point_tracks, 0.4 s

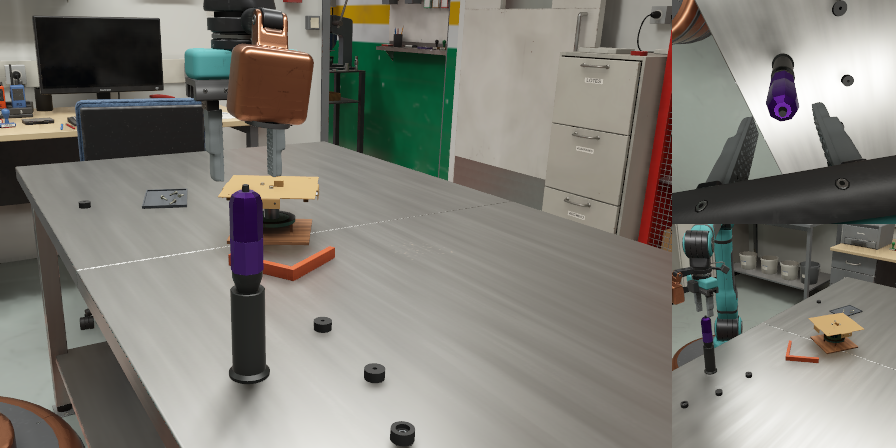R -95 -61 705, -1 96 29, 91 -11 39, 52. Base. Camera 398, 2 -96 -29
0: (242.3, 49.1, 0.670)
1: (211.9, 168.0, 0.691)
2: (277.3, 163.2, 0.719)
base: (0.000, 0.000, 0.000)

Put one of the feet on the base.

0: (243.4, 49.9, 0.670)
1: (213.0, 169.0, 0.691)
2: (278.4, 164.0, 0.719)
base: (-0.003, 0.010, 0.000)
